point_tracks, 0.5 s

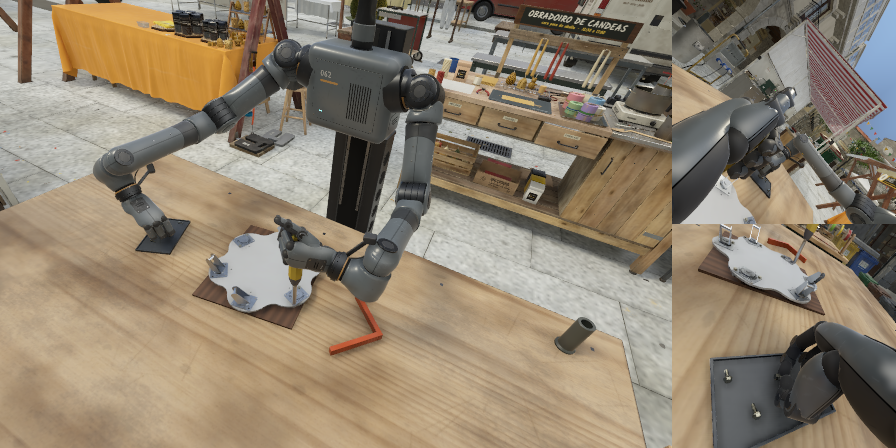R -504 32 954, 2 71 71, 74 47 -49, 0, tips 18 40 106, 25 53 108, 6 44 69, -13 41 61. L -111 -2 715, -52 -66 54, 80 -17 57, 0, tips 70 -93 79, 24 -37 69, 6 -35 68, -12 -32 64. Camera 690, 11 -77 -63
0: (146.6, 203.2, 0.869)
1: (162.3, 232.2, 0.959)
2: (165.6, 235.4, 0.949)
3: (0.018, 0.040, 0.106)
4: (0.025, 0.053, 0.108)
5: (0.006, 0.044, 0.069)
6: (-0.013, 0.041, 0.061)
10: (311.0, 261.4, 0.651)
11: (288.8, 221.2, 0.721)
12: (280.7, 222.8, 0.709)
13: (0.070, -0.093, 0.079)
14: (0.024, -0.037, 0.069)
15: (0.006, -0.035, 0.068)
16: (-0.012, -0.032, 0.064)

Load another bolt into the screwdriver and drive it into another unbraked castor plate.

0: (145.7, 201.1, 0.863)
1: (161.6, 230.4, 0.953)
2: (164.9, 233.7, 0.943)
3: (0.018, 0.042, 0.106)
4: (0.025, 0.051, 0.107)
5: (0.006, 0.044, 0.068)
10: (310.9, 263.0, 0.652)
11: (288.8, 222.2, 0.721)
12: (280.8, 223.8, 0.710)
13: (0.067, -0.095, 0.079)
14: (0.024, -0.039, 0.065)
15: (0.006, -0.038, 0.062)
16: (-0.012, -0.036, 0.059)
